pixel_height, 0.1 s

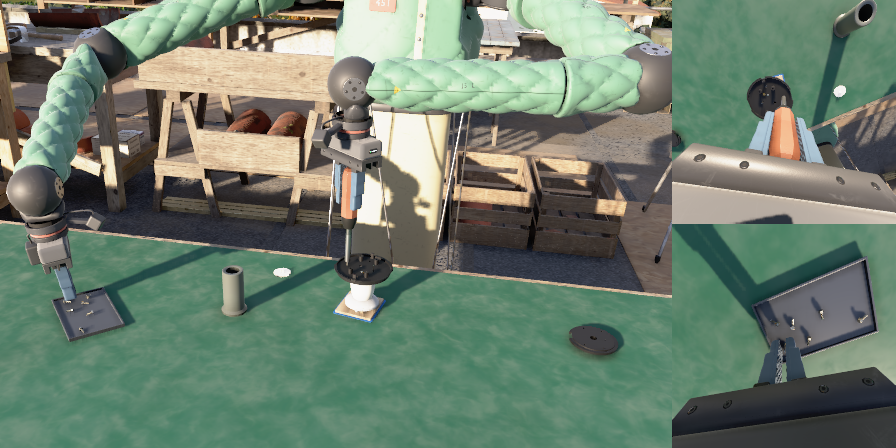R -484 640 1046, 12 99 4, 40 -1 -92, 8. L 35 449 1069, 0 100 0, -63 0 78, 29. Base. Camera 668, 1 42 91, 100 -3 0

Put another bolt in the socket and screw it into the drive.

R068290027500500500501 L348199219500500500471 B500500500
